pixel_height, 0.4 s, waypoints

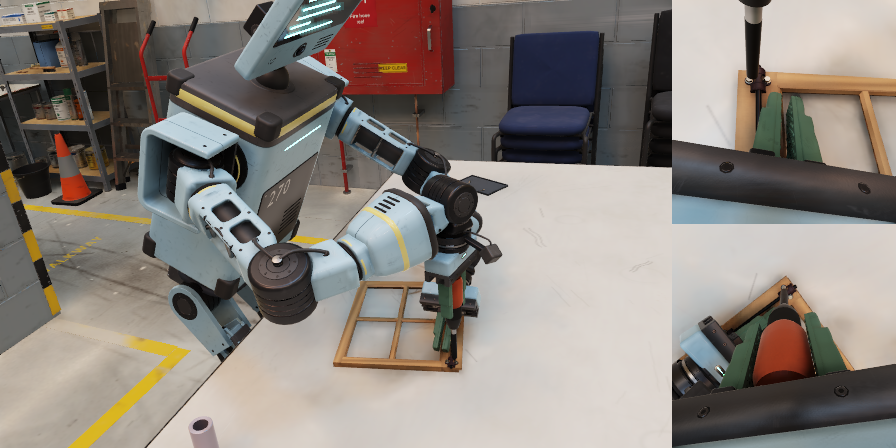R 142 611 927, 0 100 1, -59 1 -81, 38. L 123 729 969, -33 56 -76, -92 0 40, 7. Base. Camera 755, -5 42 91, 99 11 0

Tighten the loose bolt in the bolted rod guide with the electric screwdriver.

R447304142500500500462 L440345021501500500501 B500500500
